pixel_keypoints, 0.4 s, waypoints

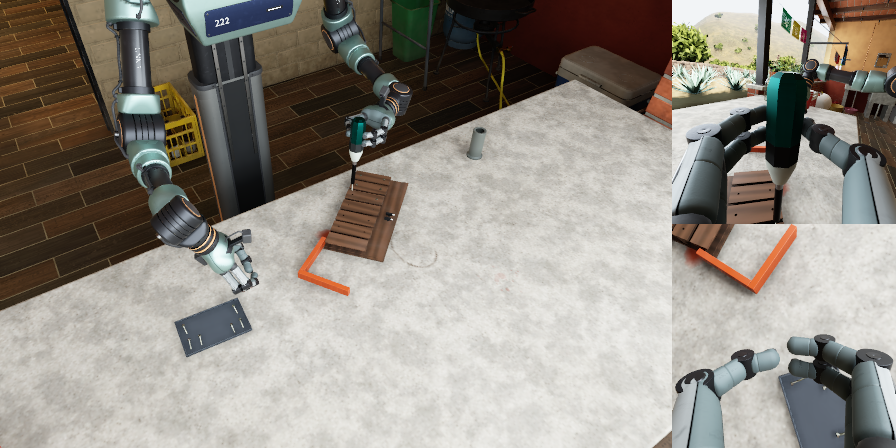R -183 112 1117, 47 51 72, 20 74 -65, 6, tips 0 -12 129, 12 11 130, -12 11 131. L 55 -216 1255, -49 54 -68, -87 -38 31, 27, tips 0 23 145, 12 -21 147, -12 -21 146. Base. Camera 964, 0 -71 -70

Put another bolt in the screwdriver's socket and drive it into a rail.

R363558473379611468385622467t500500500i500500500m500500500 L540336533516365535528370539t500474489i500522491m500521492 B500500500
